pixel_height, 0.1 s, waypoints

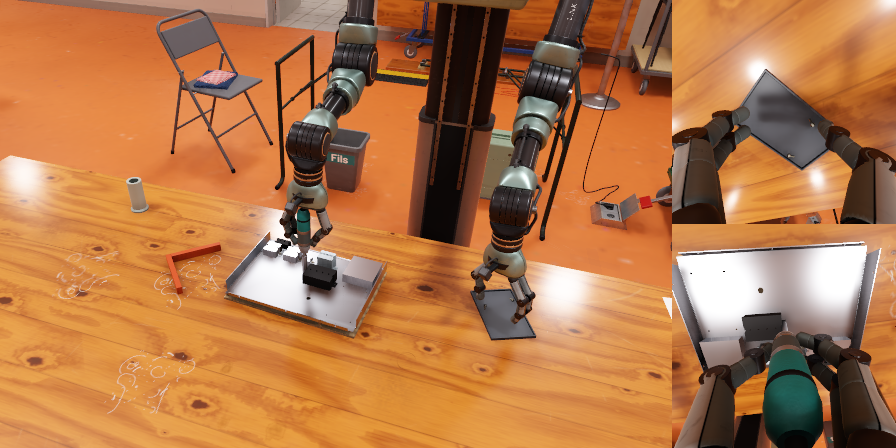R -55 702 958, -4 100 -1, -92 -3 38, 18, tips 0 -17 145, 12 20 146, -12 15 145. L 355 779 838, 7 100 -7, -65 10 75, 75, tips 0 47 145, 12 -45 147, -12 -46 147. Base. Camera 827, 1 57 82, 100 -2 0

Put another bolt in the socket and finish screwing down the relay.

R305235130501500500486t500525488i500475489m500486494 L498303049501500501501t500500500i500500499m500500500 B501500500
